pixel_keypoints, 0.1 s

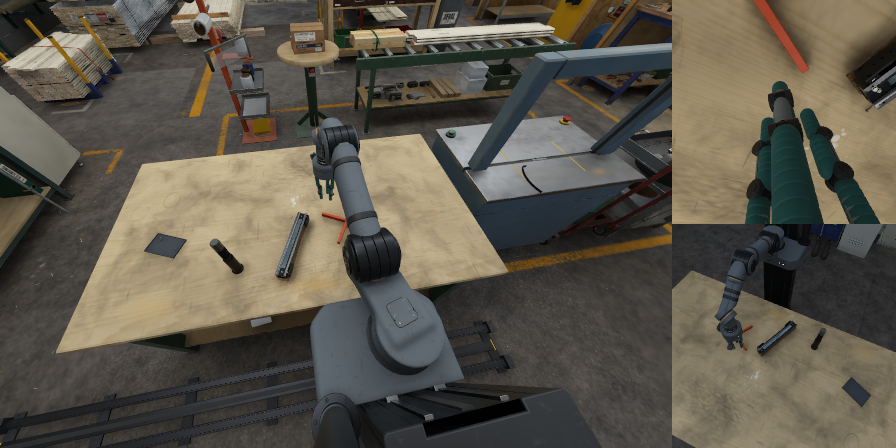R -43 -133 1025, -1 57 82, -20 80 -56, 34. Base. Camera 886, 0 -56 -83

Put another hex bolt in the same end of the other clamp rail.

R489426500 B500503500
